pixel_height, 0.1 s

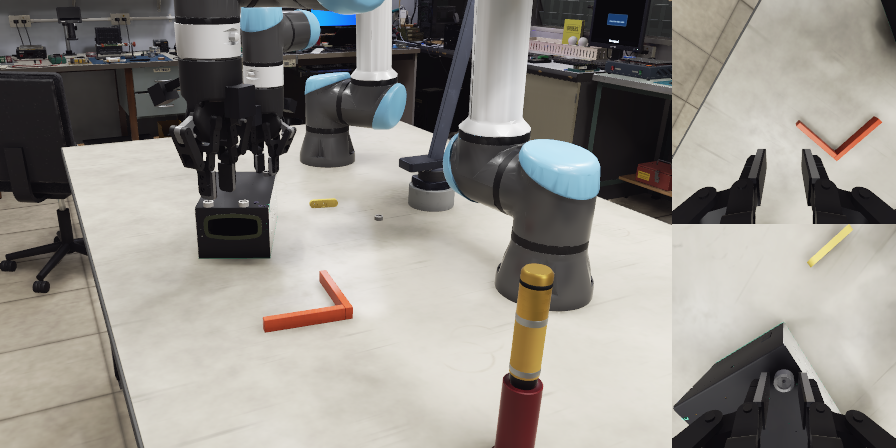R -136 345 1223, 0 100 0, 87 0 -50, 25. L -151 241 782, 0 100 0, 50 0 87, 31. Camera 471, 0 36 93, 100 -1 0

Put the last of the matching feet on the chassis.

R265157132 L222175227500496500500
